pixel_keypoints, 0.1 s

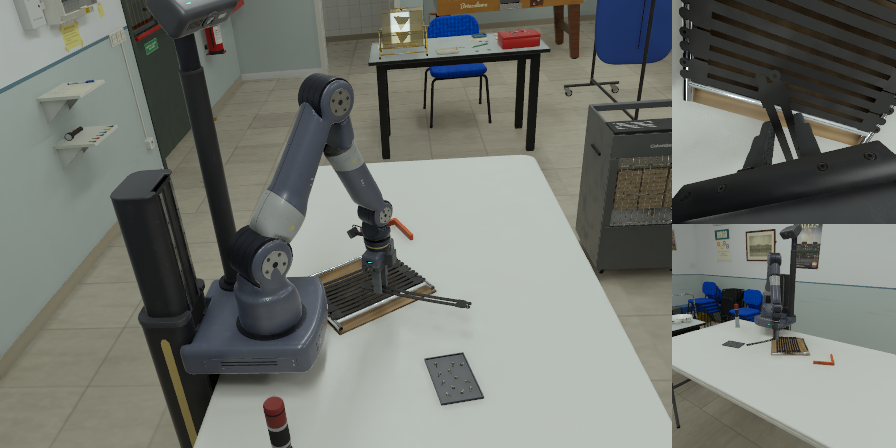R 119 163 1586, 10 88 47, 44 -46 77, 27. Base. Camera 986, -10 -87 -48

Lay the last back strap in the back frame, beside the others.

R526526516528589518531577515 B500500500
